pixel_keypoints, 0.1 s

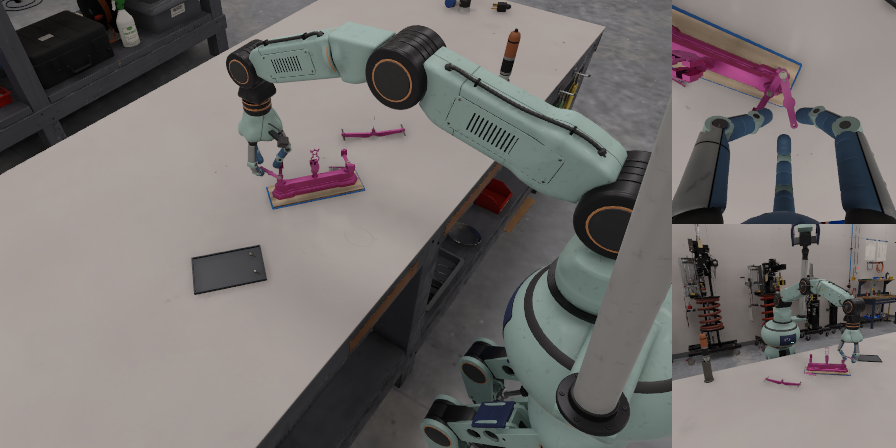R -163 -139 1165, 1 69 73, -99 11 -10, 32, tips 0 -24 146, 21 12 146, -20 12 146. Base. Camera 836, -1 -69 -73

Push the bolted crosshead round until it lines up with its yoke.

R423344500439407500420411500t500500500i499500500m499500500 B500500500
